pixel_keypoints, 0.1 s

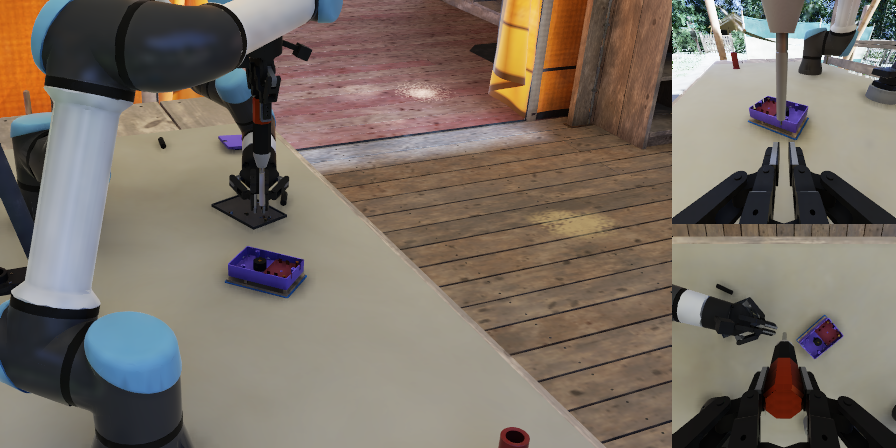R -141 -226 1685, -4 89 45, 41 43 -80, 32. L -158 -45 1829, 7 70 -71, -99 -2 -11, 10. Camera 876, 4 -89 -45

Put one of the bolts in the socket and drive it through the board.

R433238482428327480436337484 L422398499416461505427461505
